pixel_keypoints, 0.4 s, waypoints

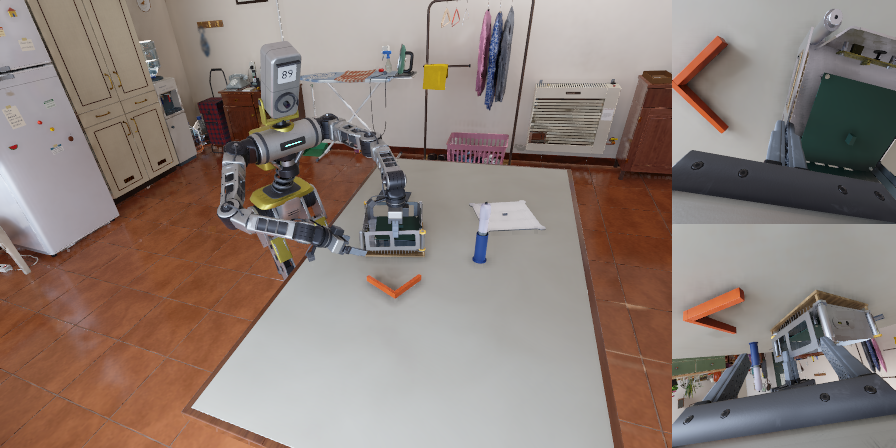R 62 73 1315, 77 22 60, -49 -41 77, 97. L 213 33 1378, 9 85 52, 15 -53 83, 1. Base. Camera 873, -9 -85 -52

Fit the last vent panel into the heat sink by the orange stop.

L558468506557511503557513510 B500500500
